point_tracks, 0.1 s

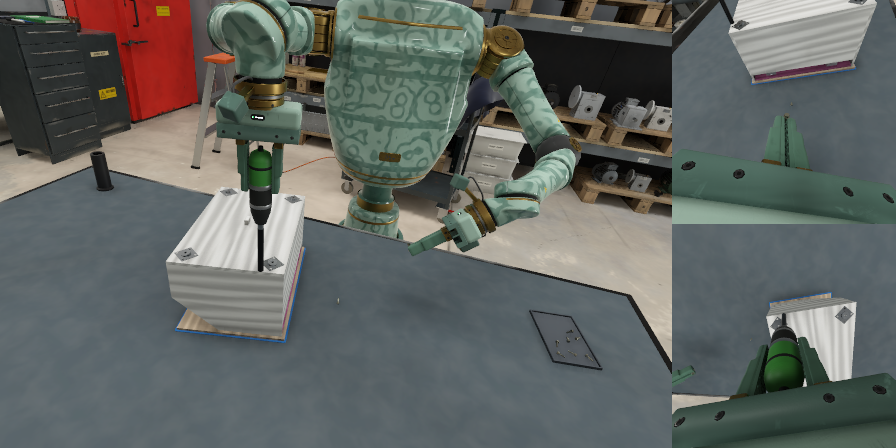R -115 -62 568, -10 85 51, -99 -8 -7, 34. L 159 49 750, -86 45 24, 19 -16 97, 2. Base. Camera 574, 10 -86 -51
0: (259.6, 101.7, 0.507)
1: (277.6, 183.7, 0.570)
2: (241.6, 180.6, 0.566)
10: (470.8, 220.6, 0.721)
11: (414.0, 246.5, 0.760)
12: (414.2, 248.9, 0.739)
base: (0.000, 0.000, 0.000)

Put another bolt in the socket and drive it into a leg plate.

0: (259.2, 104.2, 0.509)
1: (274.5, 185.4, 0.571)
2: (244.8, 183.0, 0.568)
10: (452.0, 221.4, 0.722)
11: (393.7, 242.4, 0.757)
12: (394.1, 245.6, 0.738)
